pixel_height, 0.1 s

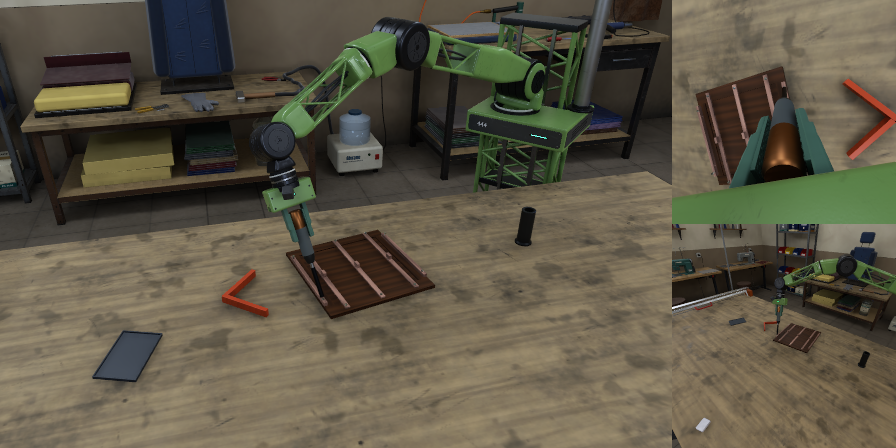R -83 707 1151, 29 91 -30, -89 14 -43, 30. Base. Camera 874, 0 50 87, 100 1 0

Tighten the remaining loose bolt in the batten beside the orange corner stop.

R302232182500500500490 B500500500
